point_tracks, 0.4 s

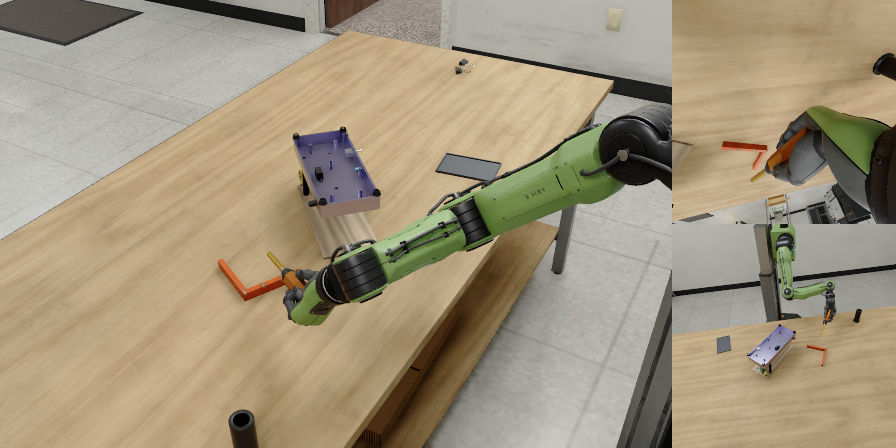R -66 108 1233, -45 -34 83, -27 93 23, 21, tips 15 29 124, 23 64 125, 6 66 125, -10 43 56. Base. Camera 937, -4 -81 -58
0: (327.0, 314.5, 1.134)
1: (300.5, 273.3, 1.229)
2: (294.3, 294.7, 1.238)
3: (0.015, 0.029, 0.124)
4: (0.023, 0.064, 0.125)
5: (0.006, 0.066, 0.125)
6: (-0.010, 0.043, 0.056)
base: (0.000, 0.000, 0.000)

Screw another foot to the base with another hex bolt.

0: (336.6, 334.6, 1.167)
1: (304.3, 300.1, 1.261)
2: (301.0, 313.8, 1.266)
3: (0.016, 0.059, 0.112)
4: (0.021, 0.048, 0.119)
5: (0.006, 0.050, 0.117)
